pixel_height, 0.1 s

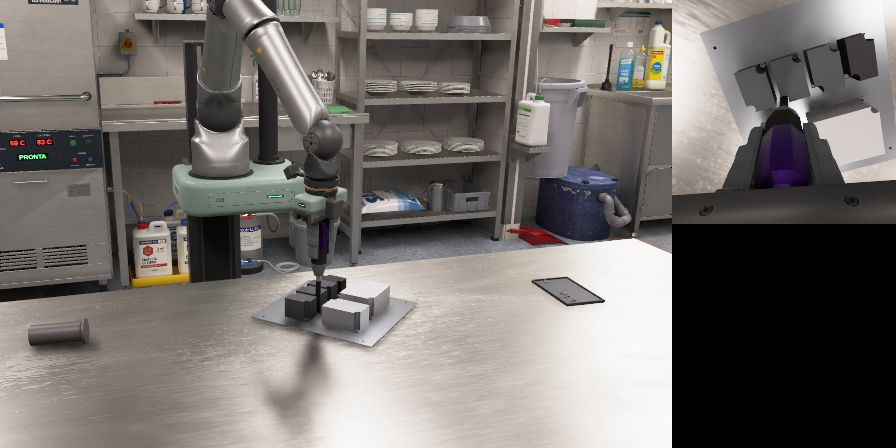R -25 447 1308, -2 100 4, 63 -2 78, 31. Base. Camera 595, 0 29 96, 100 -2 0

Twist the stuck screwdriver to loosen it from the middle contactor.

R319250144500500500490 B500500500
